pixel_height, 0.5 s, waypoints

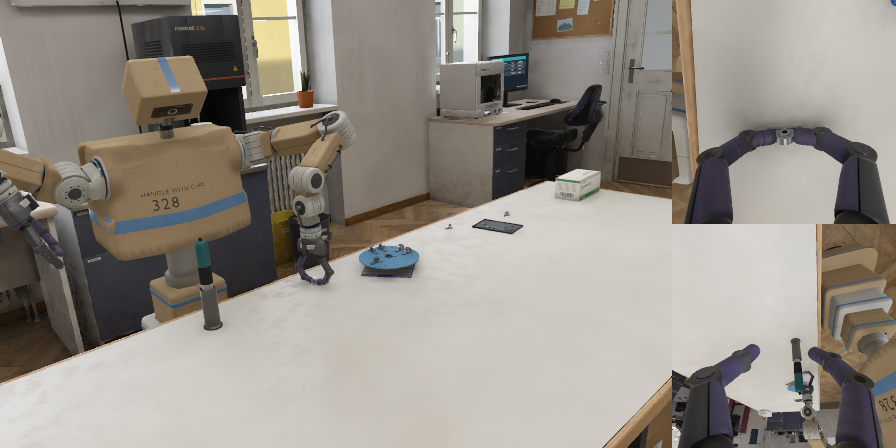R -593 367 1039, 39 90 20, -42 -1 91, 56, tips 0 -36 146, 0 36 146. L -104 641 1439, -1 100 -1, 82 0 -57, 14, tips 0 17 129, 0 -14 129. Base. Camera 643, -2 31 95, 100 7 0

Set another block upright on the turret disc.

R056255275500500500501i500500500 L313276025500500500486t500491495i500514492 B500500500
